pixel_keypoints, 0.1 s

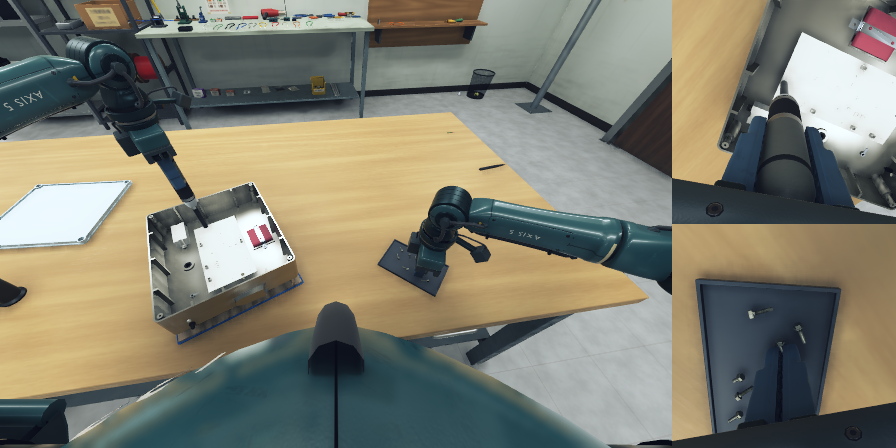R 199 111 578, 0 67 75, -32 71 -63, 2. L -339 -96 511, 1 66 75, 65 57 -51, 29. Base. Head 0 48. Camera 519, 0 -67 -74

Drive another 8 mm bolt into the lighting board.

R597523503582564499581573507 L306351508343439514338427500 B500500500
